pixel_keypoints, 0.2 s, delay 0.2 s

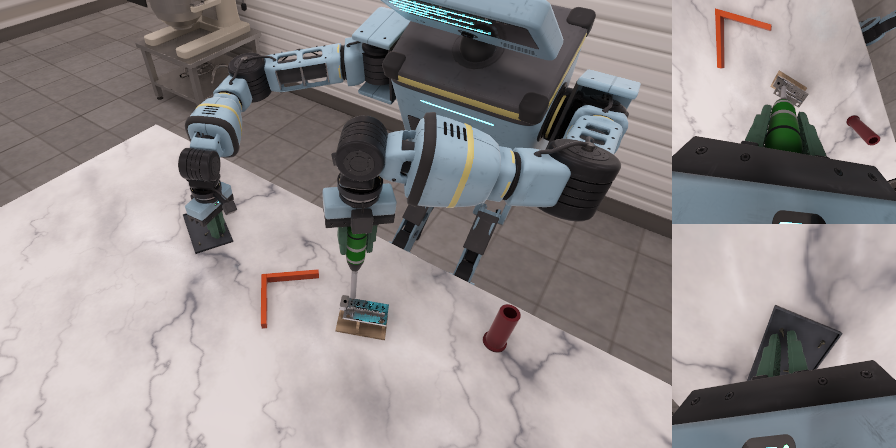R -299 17 1077, -1 70 71, -48 62 -62, 11. L 35 38 752, -1 70 72, 99 -7 8, 35. Base. Camera 798, 1 -70 -71

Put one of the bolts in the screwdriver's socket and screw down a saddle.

R372458502 L522454499524529497514530501
